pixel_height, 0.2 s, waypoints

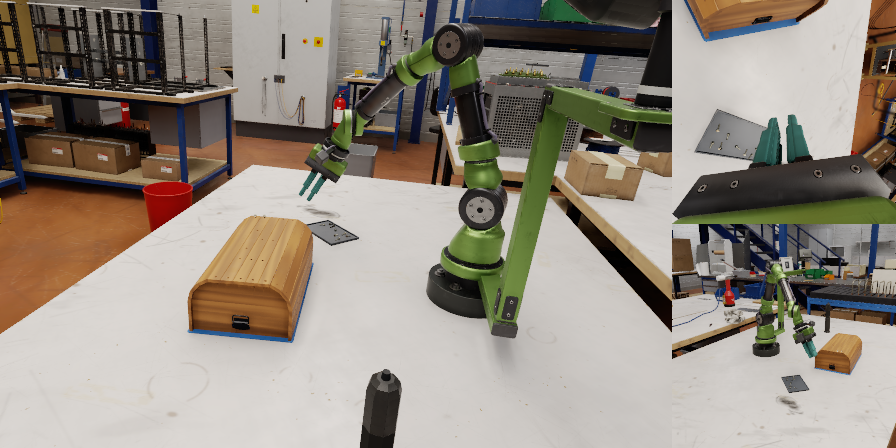R -51 358 1099, -47 88 11, -87 -48 12, 13. Camera 493, 2 37 93, 100 -7 0

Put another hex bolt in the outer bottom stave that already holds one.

R320198112524509496500
